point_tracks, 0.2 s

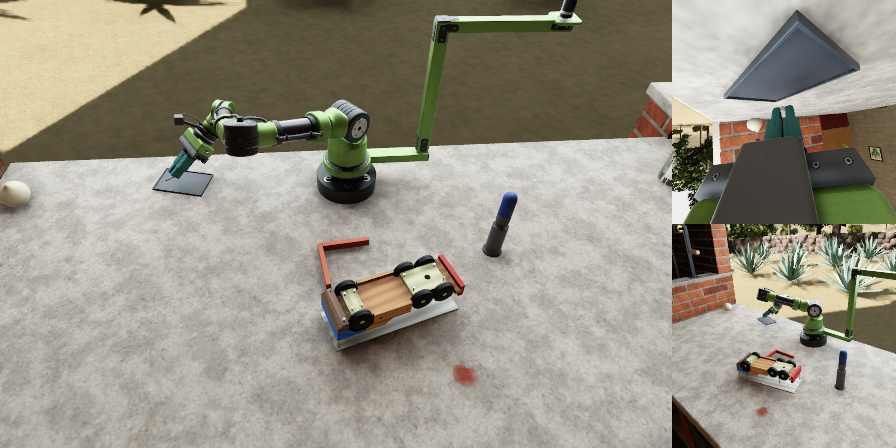R -454 -148 1368, -65 74 14, 58 61 -54, 6. Camera 1685, 1 -70 -71
0: (200.6, 138.3, 1.351)
1: (172.7, 168.3, 1.375)
2: (176.5, 173.4, 1.361)

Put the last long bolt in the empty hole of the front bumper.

0: (198.2, 142.2, 1.314)
1: (173.8, 177.8, 1.331)
2: (178.3, 181.4, 1.323)
